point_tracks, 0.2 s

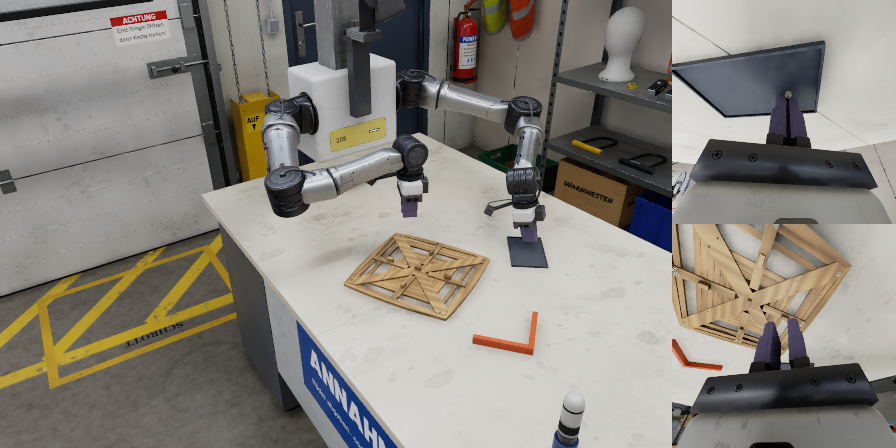R 198 -36 1500, 6 86 51, -5 -51 86, 13. L 550 36 1576, 26 88 39, 50 -47 73, 2. Base. Camera 896, -6 -86 -51
0: (408.6, 169.4, 1.439)
1: (409.2, 212.7, 1.486)
2: (407.2, 206.8, 1.514)
10: (523.5, 197.7, 1.528)
11: (529.6, 233.9, 1.584)
12: (527.8, 237.6, 1.568)
base: (0.000, 0.000, 0.000)

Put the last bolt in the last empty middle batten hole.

0: (409.0, 169.4, 1.439)
1: (409.6, 212.7, 1.486)
2: (407.6, 206.8, 1.514)
10: (524.5, 194.2, 1.523)
11: (529.9, 231.0, 1.577)
12: (528.2, 234.4, 1.562)
